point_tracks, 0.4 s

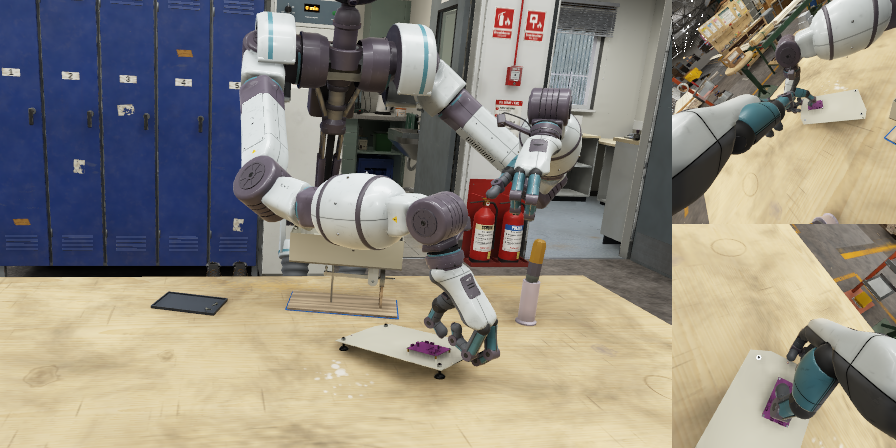R 213 227 1096, -22 81 54, 64 54 -55, 29, tips 24 25 133, 24 93 135, 9 55 92. L 390 -19 1257, -7 97 24, 34 -20 92, 0, tips 83 -118 99, 33 -101 130, 7 -105 137. Base. Camera 532, 6 -97 -24
0: (474.7, 298.5, 1.032)
1: (441.8, 338.9, 1.110)
2: (461.7, 356.3, 1.083)
3: (0.024, 0.025, 0.133)
4: (0.024, 0.093, 0.135)
5: (0.009, 0.055, 0.092)
10: (529.6, 156.9, 1.228)
11: (521.7, 213.1, 1.266)
12: (521.2, 215.0, 1.247)
13: (0.083, -0.118, 0.099)
14: (0.033, -0.101, 0.130)
15: (0.007, -0.105, 0.137)
base: (0.000, 0.000, 0.000)

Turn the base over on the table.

0: (470.1, 274.6, 1.032)
1: (437.6, 316.6, 1.110)
2: (457.0, 333.2, 1.085)
4: (0.024, 0.091, 0.135)
5: (0.009, 0.054, 0.093)
10: (529.5, 157.1, 1.228)
11: (521.5, 213.3, 1.266)
12: (521.0, 215.1, 1.248)
14: (0.034, -0.101, 0.129)
